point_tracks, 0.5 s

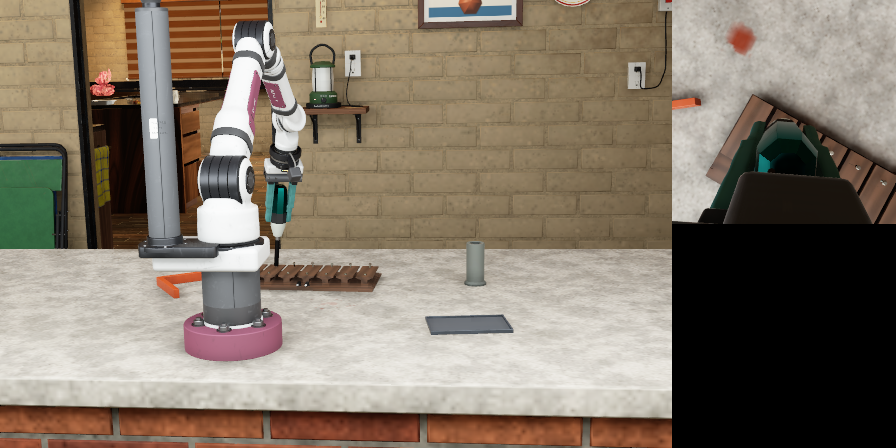R -131 -19 2018, -13 85 51, 97 -1 25, 33. Camera 487, -2 -98 -18
0: (282.5, 168.3, 1.957)
1: (265.7, 214.8, 2.012)
2: (288.9, 214.7, 2.025)

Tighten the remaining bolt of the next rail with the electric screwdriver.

0: (284.0, 166.4, 1.959)
1: (273.7, 213.4, 2.015)
2: (282.5, 213.5, 2.021)
